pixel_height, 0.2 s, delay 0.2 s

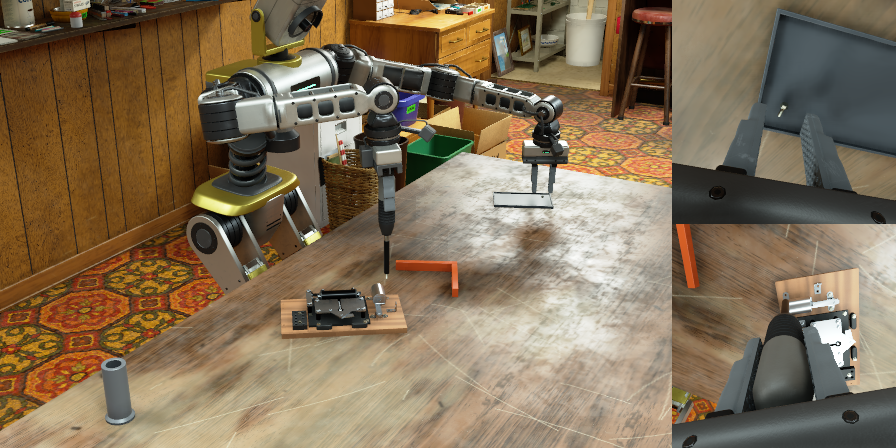R 86 632 1638, 6 100 1, 13 0 -99, 32. L 517 824 2208, 1 100 3, -99 0 10, 30. Base. Camera 853, -1 38 92, 100 2 0

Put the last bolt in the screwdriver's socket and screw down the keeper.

R386199222500500500468 L541186031500500500500 B500500500
